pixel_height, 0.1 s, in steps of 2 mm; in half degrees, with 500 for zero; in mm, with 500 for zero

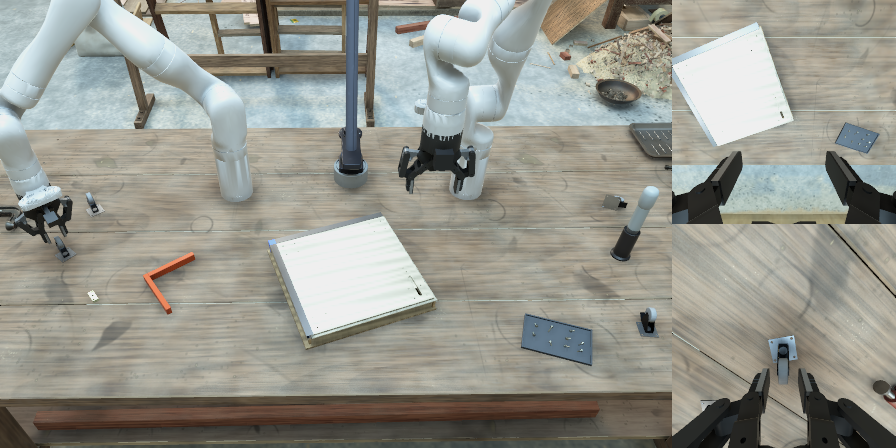R -703 975 1005, 0 100 0, -77 0 -64, 32. L 196 727 877, 0 100 0, 100 0 1, 85. Camera 1812, 0 69 73, 100 0 0

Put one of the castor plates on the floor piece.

R055235411 L433186542
